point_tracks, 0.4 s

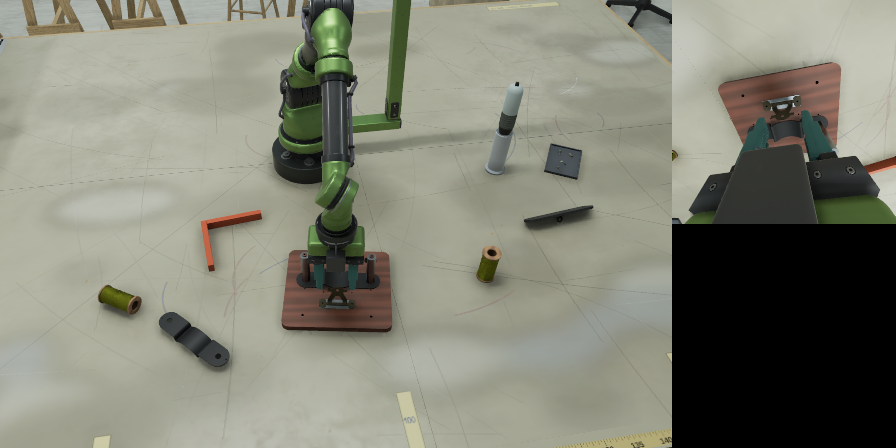R 0 103 1030, 0 69 72, -100 -2 1, 48. Camera 1652, 0 -70 -72
0: (335.4, 234.8, 0.943)
1: (353.7, 279.3, 1.029)
2: (316.5, 278.6, 1.030)

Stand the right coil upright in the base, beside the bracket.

0: (301.7, 223.2, 0.913)
1: (314.1, 264.6, 1.011)
2: (276.4, 267.6, 0.995)
